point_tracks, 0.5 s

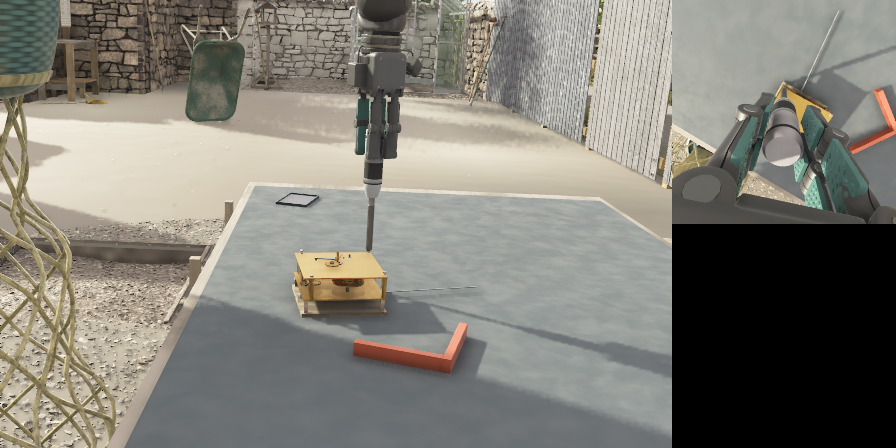R 64 -127 1196, -4 96 26, 37 26 -89, 30. Camera 428, 5 -96 -26
0: (379.0, 68.5, 1.164)
1: (368.6, 141.8, 1.218)
2: (381.6, 146.9, 1.174)

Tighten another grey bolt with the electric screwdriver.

0: (378.6, 70.9, 1.165)
1: (370.7, 145.2, 1.210)
2: (378.4, 148.2, 1.184)
